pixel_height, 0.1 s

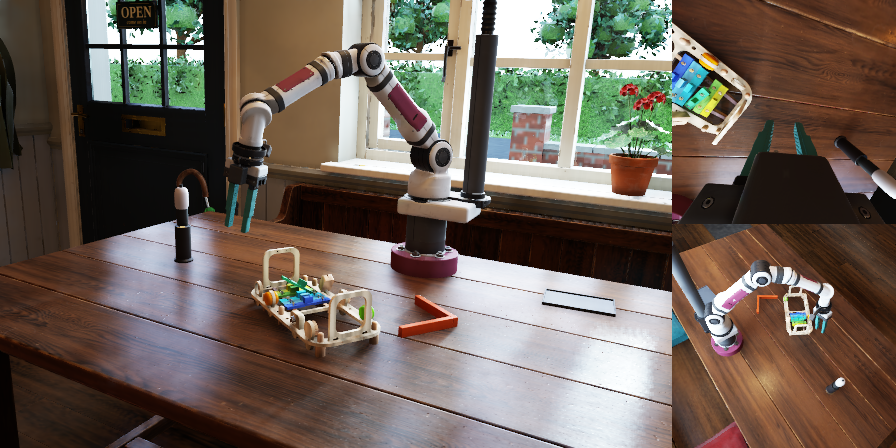R -200 312 1214, -17 98 9, -90 -19 39, 30. Camera 471, 1 24 97, 100 -3 0

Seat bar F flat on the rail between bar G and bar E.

R245229151506483496500
